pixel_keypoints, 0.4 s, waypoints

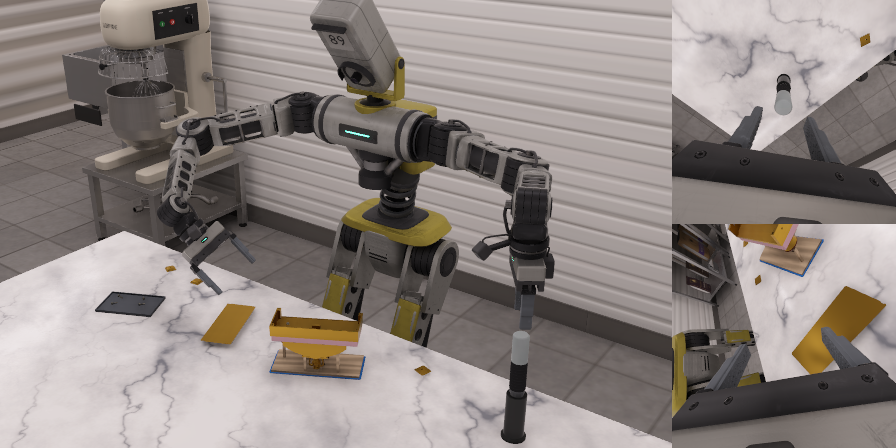R -242 119 1963, 69 73 4, -67 65 -35, 100. L 336 160 1483, 2 91 41, 8 -41 91, 58. Base. Camera 1031, -2 -91 -41

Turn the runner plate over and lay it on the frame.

R372520484420568486371604504 L689538498682612498688644498 B500500500
